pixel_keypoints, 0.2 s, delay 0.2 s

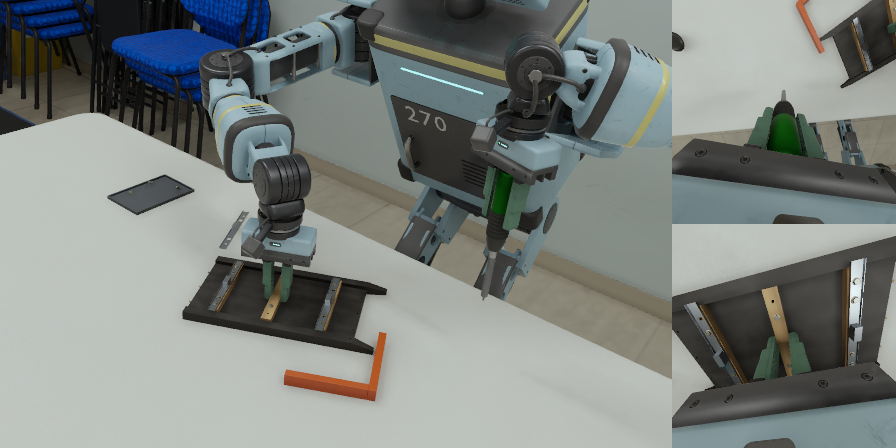R -97 111 1149, -8 86 50, -98 -16 13, 16. L 226 -14 957, -8 86 50, -53 -46 71, 31. Base. Camera 1461, 8 -86 -50

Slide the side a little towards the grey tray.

R438502503445598503427593503 L681361500658477488668487512
